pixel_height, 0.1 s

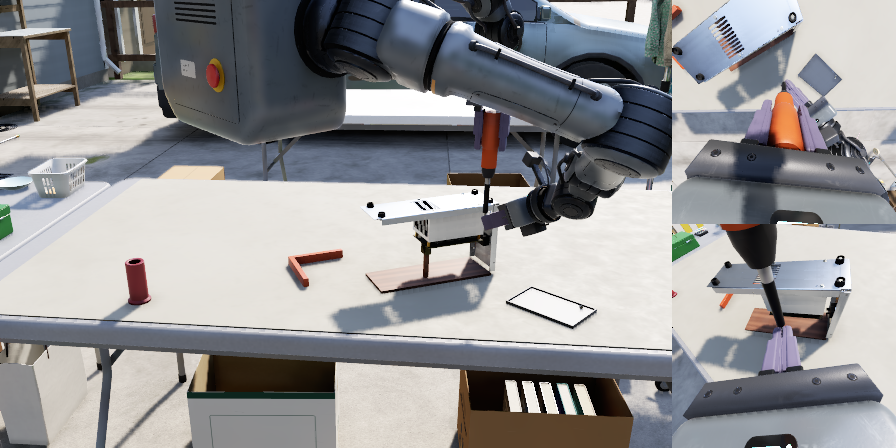R 297 468 1228, -52 49 70, 80 0 60, 1. L 289 312 1240, -1 100 0, 94 1 -34, 35. Base. Camera 642, -1 36 93, 100 2 0

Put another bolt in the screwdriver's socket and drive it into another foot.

R490220174500500500499 L489141332500529500490 B500500500
